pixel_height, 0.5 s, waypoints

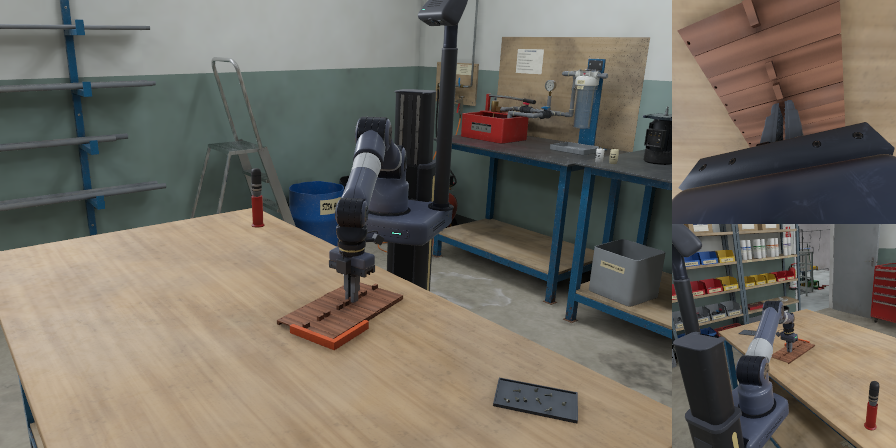R 42 632 1402, 1 100 2, 79 0 -61, 7. Base. Camera 660, 0 30 95, 100 0 0

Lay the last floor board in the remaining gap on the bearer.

R351296025498500502497 B500500500
